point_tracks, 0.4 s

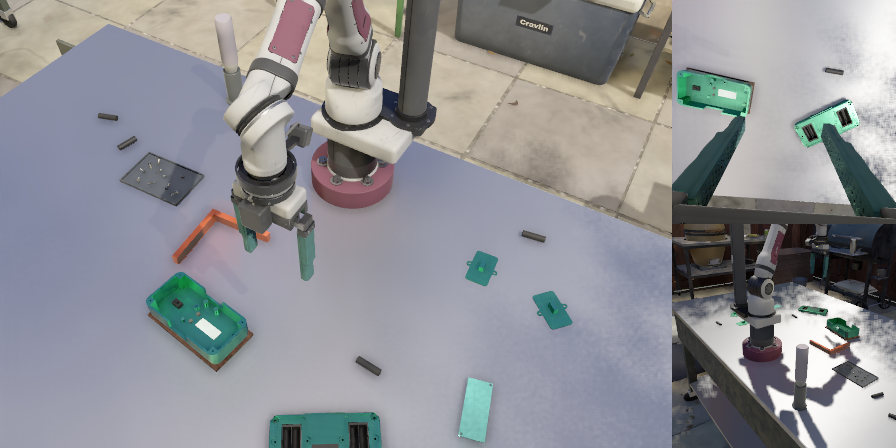R -77 43 826, 1 64 77, 86 39 -34, 80. Camera 936, -1 -64 -77
0: (269.0, 194.9, 0.734)
1: (247.0, 240.5, 0.843)
2: (308.8, 271.2, 0.810)

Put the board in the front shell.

0: (272.0, 192.7, 0.730)
1: (249.5, 238.8, 0.839)
2: (311.7, 269.6, 0.805)
